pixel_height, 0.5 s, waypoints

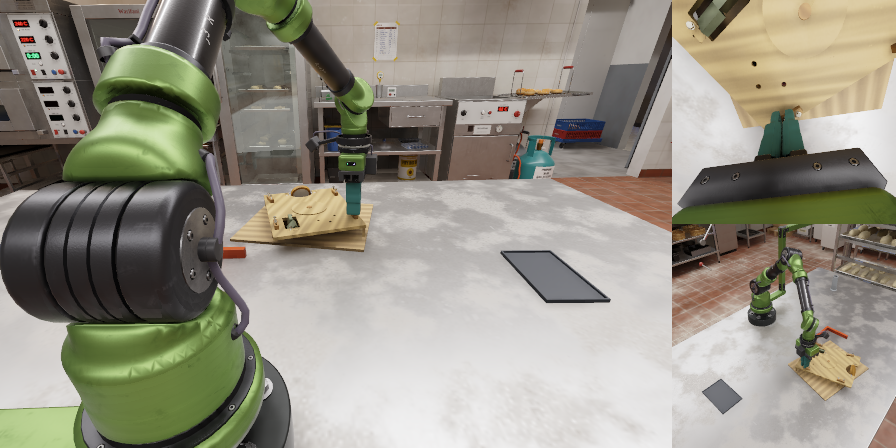R 35 254 621, 1 100 0, 16 0 99, 6. Camera 314, -1 43 90, 100 1 0

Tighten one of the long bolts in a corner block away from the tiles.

R352206060501499501497
